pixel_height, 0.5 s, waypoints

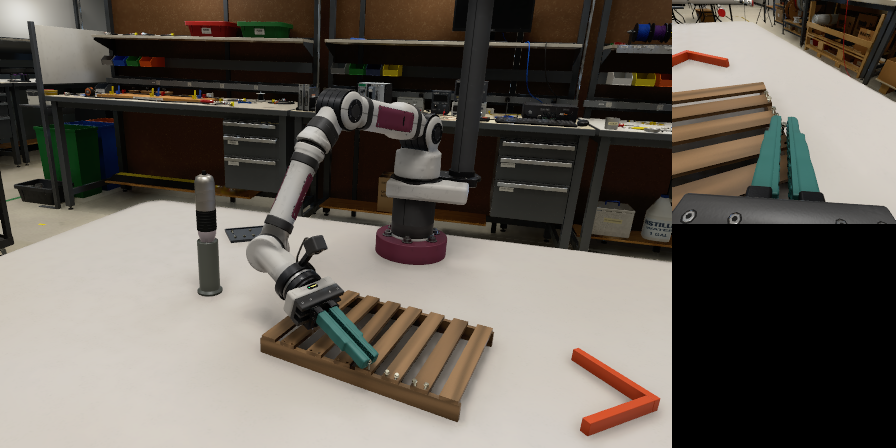R 52 378 584, 63 35 -69, -75 4 -66, 6. Camera 428, 1 31 95, 100 -3 0

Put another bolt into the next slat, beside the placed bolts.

R363357047500500500499
